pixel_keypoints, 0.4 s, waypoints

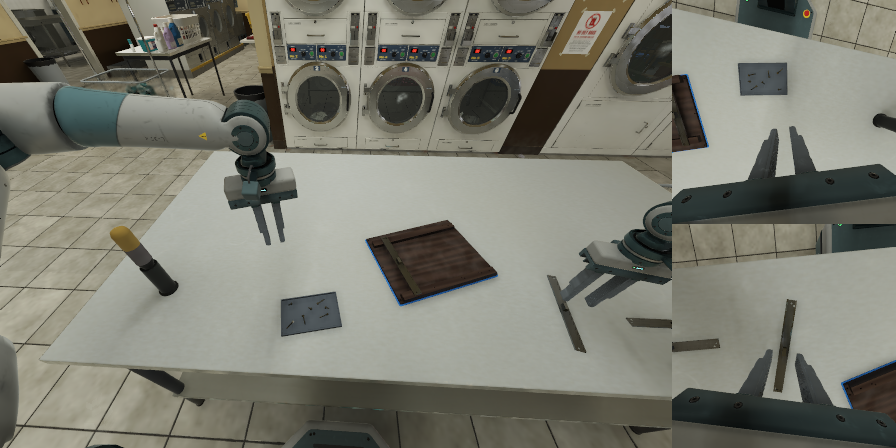R 592 178 598, 0 72 69, -96 -20 20, 42. L -145 31 578, 0 72 69, -96 20 -21, 21. Base. Camera 604, 0 -72 -70

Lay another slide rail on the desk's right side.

R765579554743624547716614546 L428457500 B500500500
